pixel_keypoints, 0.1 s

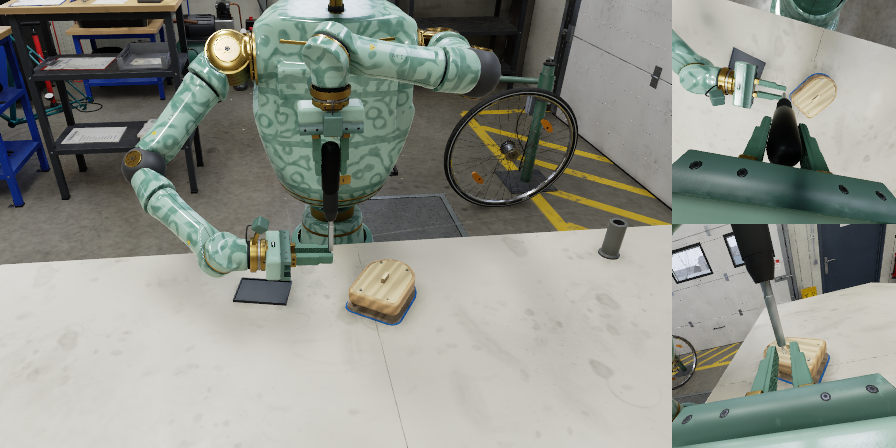R -20 61 1107, 99 0 14, 11 53 -84, 17. L -10 -104 1003, 0 85 53, 99 -6 9, 35. Camera 756, 0 -85 -53

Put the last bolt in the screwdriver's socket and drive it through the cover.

R424543498482535498484551498 L496320498507413498483415499
